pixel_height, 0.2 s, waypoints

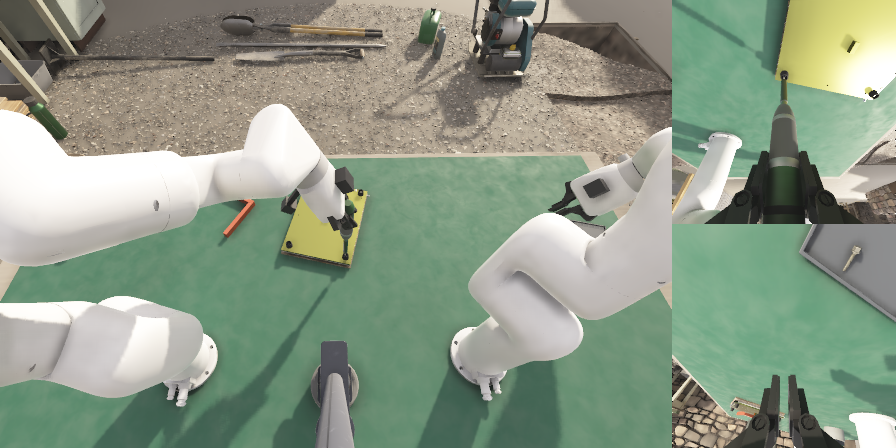R 594 699 502, -49 87 5, 24 19 -95, 8. L 22 572 397, 46 89 0, 1 0 100, 30. Camera 795, 0 84 55, 100 0 0

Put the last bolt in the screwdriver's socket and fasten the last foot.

R578211092489527494501 L345213224500500500471
